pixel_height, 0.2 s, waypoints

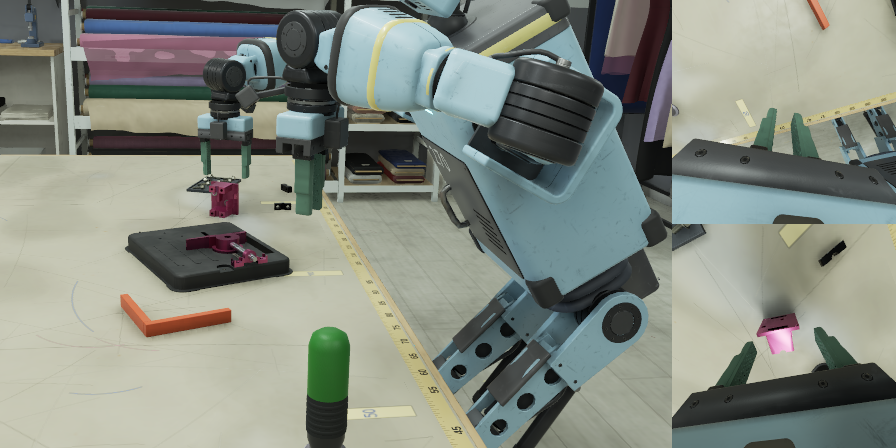R -228 388 1741, 2 100 1, 95 -1 -30, 81. L -25 266 1018, 0 100 1, 37 -1 93, 22. Base. Camera 488, 1 28 96, 100 -4 0

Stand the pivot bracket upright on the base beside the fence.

R225176084501503500500 L308202222 B500500500
